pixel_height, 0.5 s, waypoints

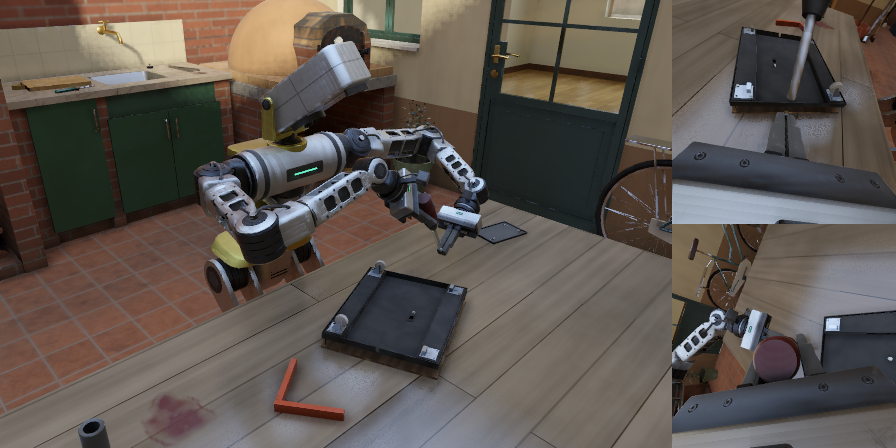R 226 517 1145, 72 62 32, -3 49 -87, 35. L 285 655 1228, -52 51 -68, -80 0 60, 2. Base. Camera 748, 0 43 90, 100 -1 0

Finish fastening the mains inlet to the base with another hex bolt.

R429213232500500500490 L441246100500500500498 B500500500
